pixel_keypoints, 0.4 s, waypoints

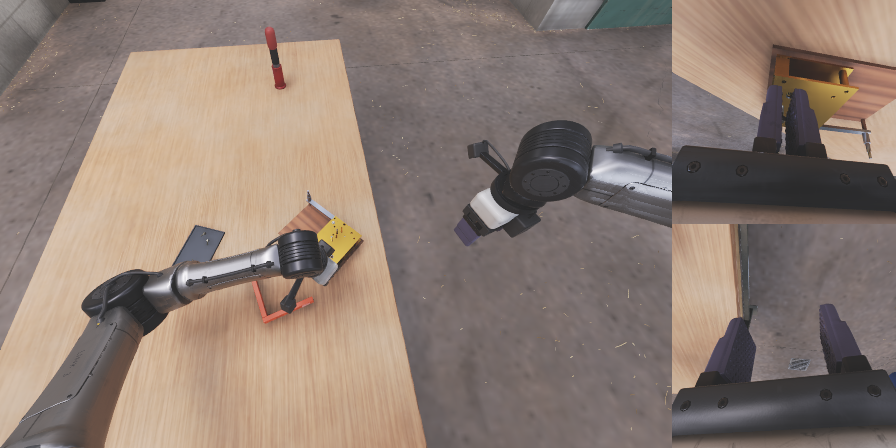R 261 5 474, 0 47 88, 90 -38 20, 60. L -32 101 632, 18 26 95, -76 -57 31, 8. Base. Head 2 62. Camera 703, 0 -47 -88

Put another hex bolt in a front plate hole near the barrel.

R684444500624516500659491500 L473551517483558512490565516 B500500500 E499500
